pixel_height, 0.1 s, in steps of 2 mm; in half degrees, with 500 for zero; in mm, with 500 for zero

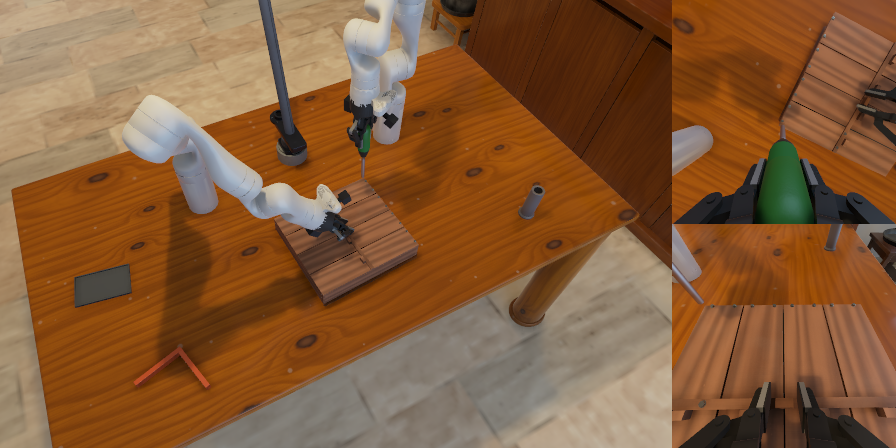R 29 1116 785, 55 77 32, 50 0 -87, 28. L 81 962 978, 2 100 0, -55 2 -84, 36. Camera 1966, 0 82 58, 100 -1 0

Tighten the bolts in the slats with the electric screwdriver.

R343225425 L364137501500500500464
